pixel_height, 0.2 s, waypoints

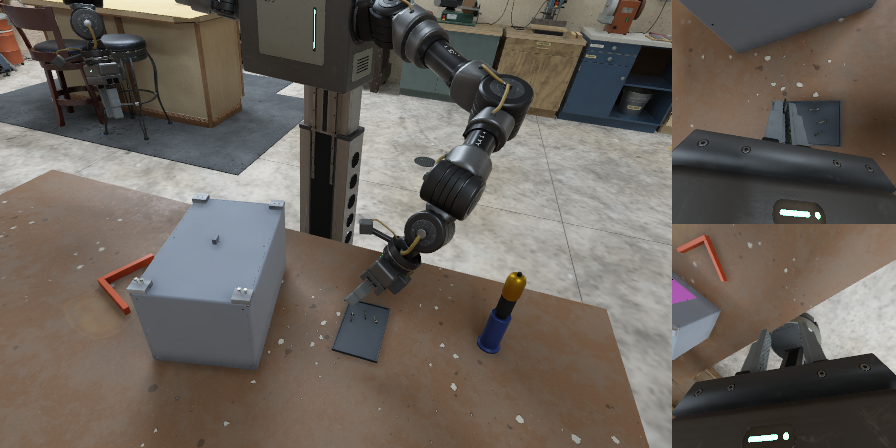R -567 394 1005, 13 97 -20, -73 23 64, 39. L 66 563 535, -56 83 -1, 45 31 84, 6. Base. Camera 678, 3 58 81, 100 -5 0

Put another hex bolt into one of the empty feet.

R114112284 L347273159477534506494 B500500500
